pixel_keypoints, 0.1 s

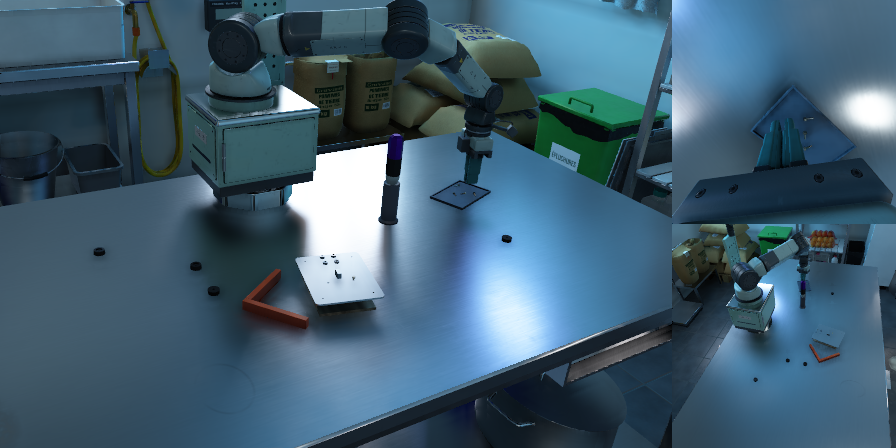R 354 -121 1816, -5 89 46, 24 46 -86, 6. Camera 749, 6 -88 -46

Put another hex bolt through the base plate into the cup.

R641362483634426482637430485
